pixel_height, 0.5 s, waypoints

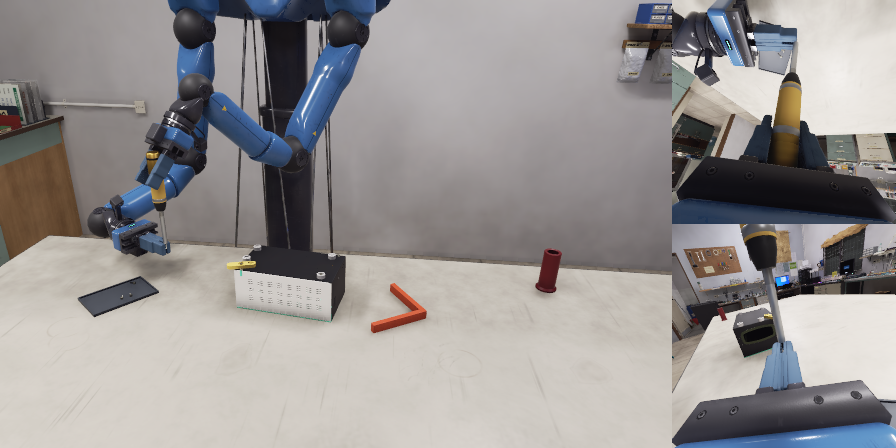R -395 508 1037, 84 4 -54, -54 0 -84, 3. L -399 337 1016, -41 78 -47, 75 0 -66, 34. Base. Camera 609, 1 39 92, 100 -1 0

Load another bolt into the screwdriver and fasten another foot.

R162246102498500496503 L147179272500500500490 B500500500
